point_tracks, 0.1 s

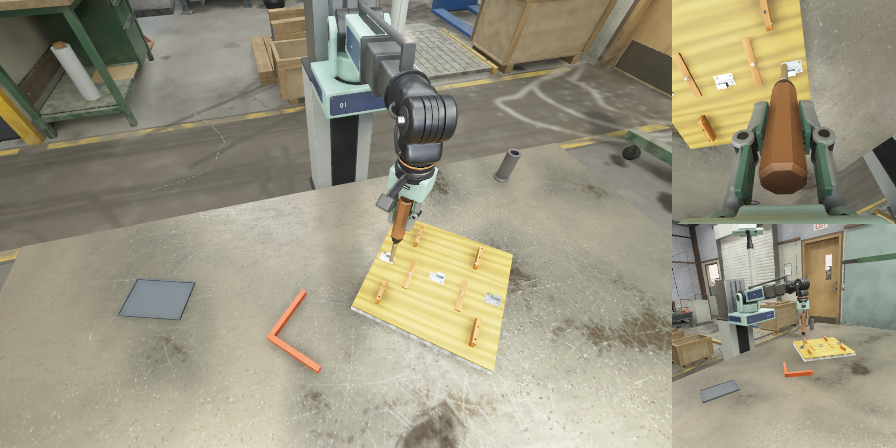R 138 -11 636, 0 65 76, -81 -44 38, 27. Base. Camera 670, -1 -64 -77
0: (411.8, 173.3, 0.545)
1: (411.0, 222.6, 0.627)
2: (390.8, 212.8, 0.645)
base: (0.000, 0.000, 0.000)

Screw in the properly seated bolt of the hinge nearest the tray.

0: (411.2, 174.7, 0.544)
1: (407.1, 221.8, 0.630)
2: (394.5, 215.7, 0.641)
